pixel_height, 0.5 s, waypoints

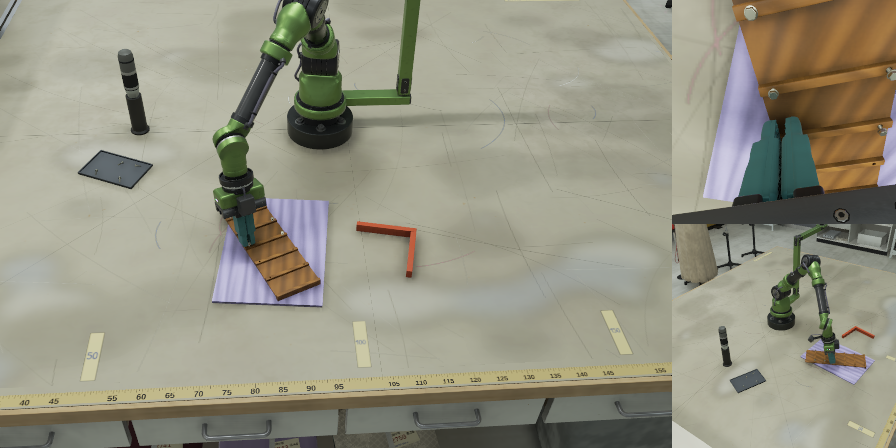R -164 1046 1068, 10 97 -21, 88 2 48, 6. Camera 1079, 2 68 73, 100 -2 0

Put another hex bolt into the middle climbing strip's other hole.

R246238031500499500505
